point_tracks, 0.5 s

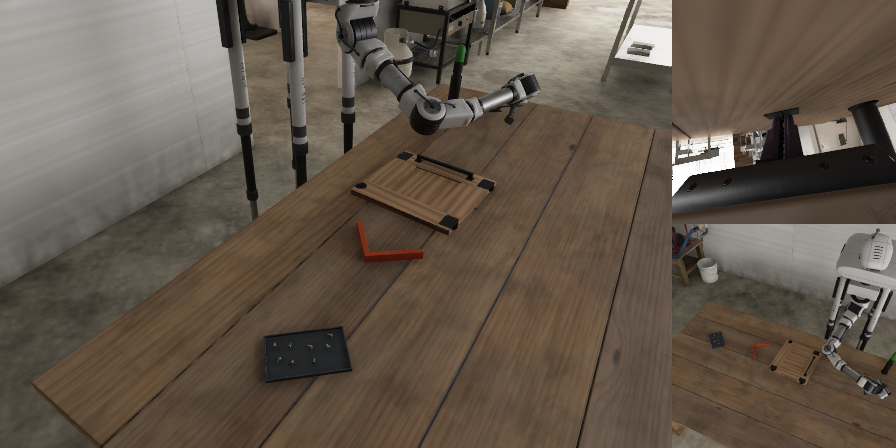R 585 -429 1660, -8 2 100, -99 5 -8, 4. Base. Camera 672, 0 -80 -60
0: (510.7, 95.6, 1.541)
1: (498.4, 105.3, 1.661)
2: (492.1, 105.5, 1.659)
base: (0.000, 0.000, 0.000)

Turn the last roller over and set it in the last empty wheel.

0: (510.9, 90.3, 1.536)
1: (498.9, 102.7, 1.656)
2: (492.6, 103.0, 1.654)
